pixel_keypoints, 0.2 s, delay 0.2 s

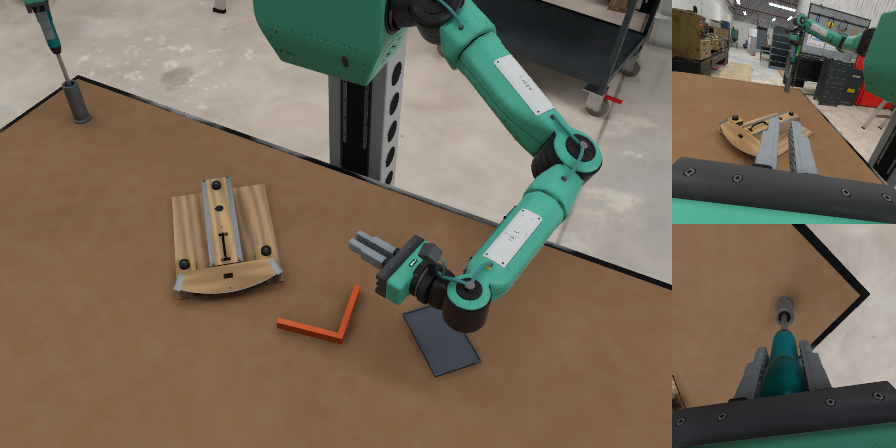R -680 -459 1497, 1 68 73, -37 -67 64, 34. L 40 31 1077, -78 -45 43, 62 -58 53, 12. Base. Camera 1034, 0 -69 -73

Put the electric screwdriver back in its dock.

R202163522220237528219231513 L581577500528518500517534500 B500500500
